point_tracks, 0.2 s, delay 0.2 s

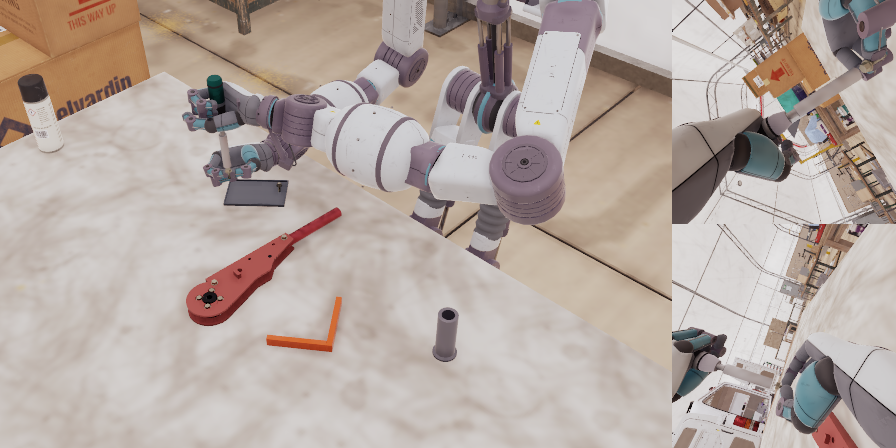R -227 -99 1664, 2 46 -89, -99 12 5, 0, tips 25 50 133, 27 68 135, 9 55 87. L -306 -216 1523, -96 19 -22, 29 67 -68, 0, tips 47 -77 128, 30 -52 80, 8 -50 80. Base. Camera 1970, -3 -75 -66
0: (234.1, 154.8, 1.770)
1: (233.2, 175.7, 1.663)
2: (223.9, 176.9, 1.664)
3: (0.025, 0.050, 0.133)
4: (0.027, 0.068, 0.135)
5: (0.009, 0.055, 0.087)
10: (238.7, 102.6, 1.549)
11: (178.9, 115.1, 1.516)
12: (177.3, 109.3, 1.530)
13: (0.047, -0.077, 0.128)
14: (0.030, -0.052, 0.080)
15: (0.008, -0.050, 0.080)
base: (0.000, 0.000, 0.000)

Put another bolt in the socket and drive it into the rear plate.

0: (234.2, 154.6, 1.771)
1: (233.2, 175.5, 1.664)
2: (224.0, 176.6, 1.665)
3: (0.025, 0.053, 0.132)
4: (0.028, 0.063, 0.132)
10: (238.8, 103.2, 1.550)
11: (179.0, 116.1, 1.518)
12: (177.5, 110.2, 1.532)
13: (0.046, -0.080, 0.126)
14: (0.031, -0.059, 0.074)
15: (0.008, -0.050, 0.079)
